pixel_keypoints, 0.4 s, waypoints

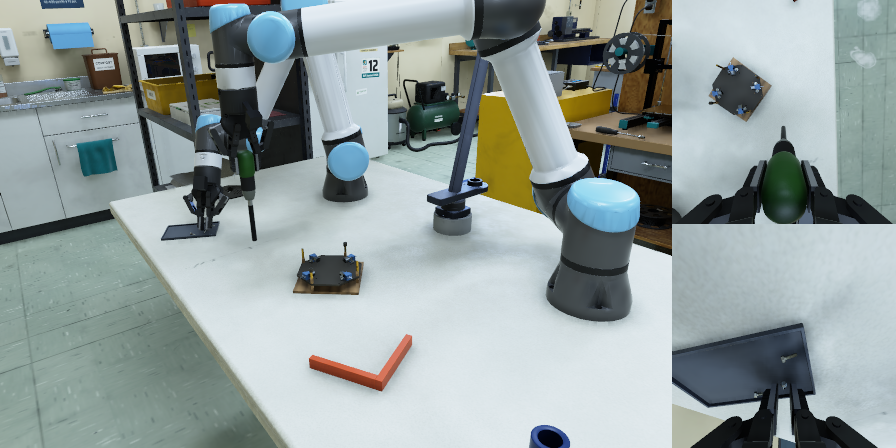R -366 -7 1375, -3 100 -9, 99 2 -15, 12. L -188 -131 1024, 4 93 38, -88 21 -43, 36. Camera 1295, -5 -92 -38

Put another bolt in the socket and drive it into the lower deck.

R366421477363486489370487490 L403317499398407502420402497
